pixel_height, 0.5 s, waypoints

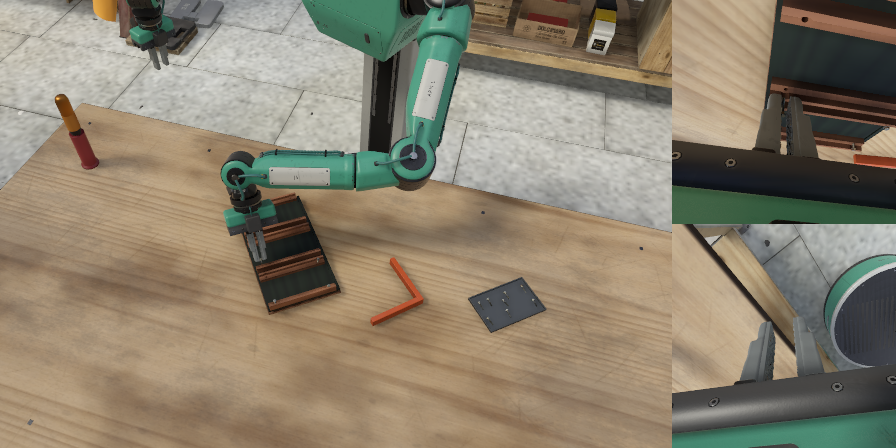R -495 962 1390, 0 100 0, 68 0 74, 18. L -173 1064 786, 16 89 -43, 94 0 35, 6. Base. Camera 1122, 0 77 64, 100 0 0

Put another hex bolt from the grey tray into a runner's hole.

R160062159500500500500 L259255051500500500499
